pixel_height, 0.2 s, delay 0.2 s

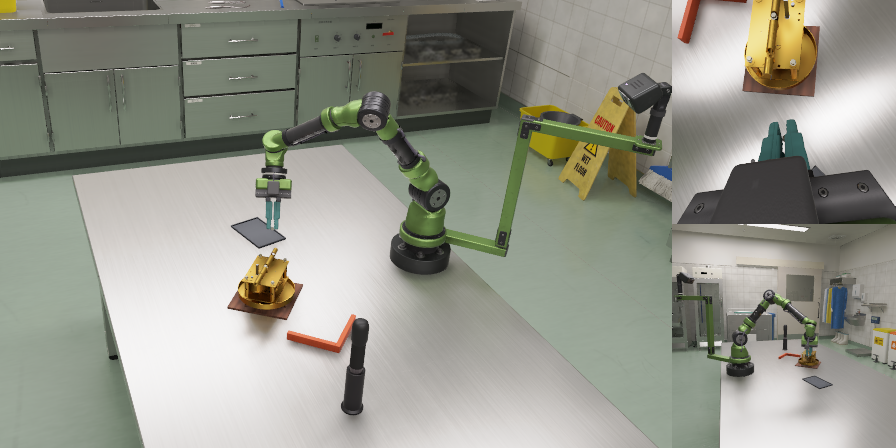R -107 955 1648, 3 86 -52, -100 1 -4, 8. Camera 1079, 3 50 87, 100 -7 0

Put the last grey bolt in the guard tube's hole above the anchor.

R273227157447516495498
